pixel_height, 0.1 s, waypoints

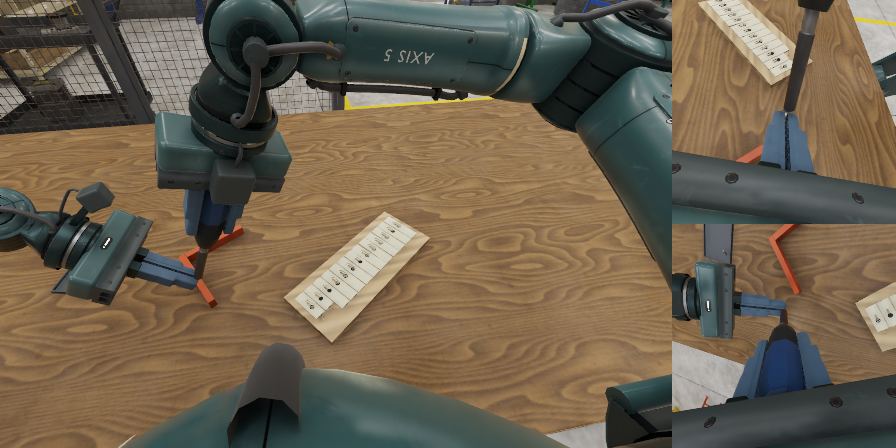R -145 243 237, -42 91 -1, 83 39 41, 28. L -213 362 239, 80 60 3, 0 5 -100, 2. Base. Camera 475, 0 72 69, 100 0 0

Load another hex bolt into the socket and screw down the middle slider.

R209221231499500501472 L187277115500500499498 B500499500
